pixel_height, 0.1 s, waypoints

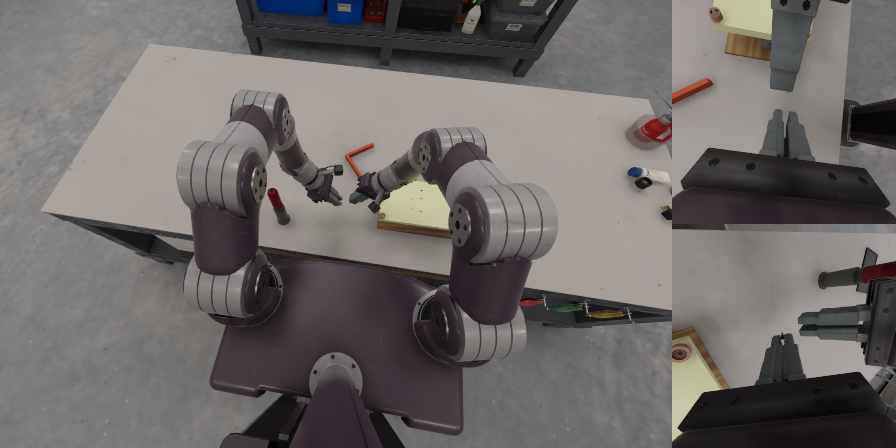R 61 799 436, -55 83 8, -82 -55 13, 5. L 3 811 435, 53 84 -8, -18 2 -98, 8. Base. Camera 940, 0 92 40, 100 0 0

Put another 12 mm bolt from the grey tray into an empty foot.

R358198150500500502496 L330195153497498498499 B500500500
